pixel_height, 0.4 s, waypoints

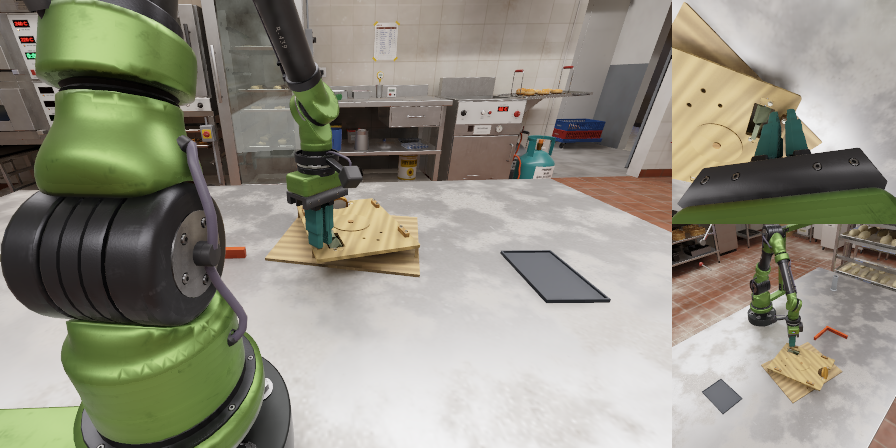R -31 256 488, 0 100 0, -69 0 -72, 11. Camera 314, -1 43 90, 100 1 0

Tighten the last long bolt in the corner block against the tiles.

R318236058500499500500
